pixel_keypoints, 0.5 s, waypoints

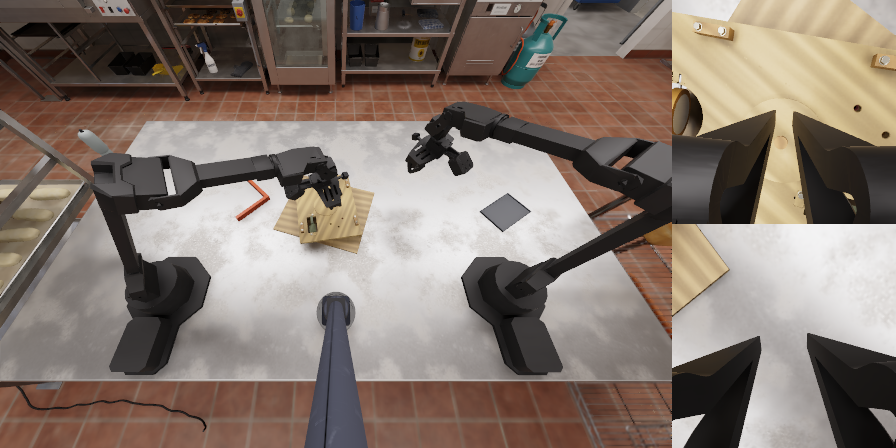R 242 -170 688, -11 38 92, 76 -56 32, 30. L -7 -88 700, 18 28 94, 30 90 -33, 11. Head 0 60. Camera 1412, 0 -50 -87

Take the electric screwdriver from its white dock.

R597374500 L468407548473440549471427543
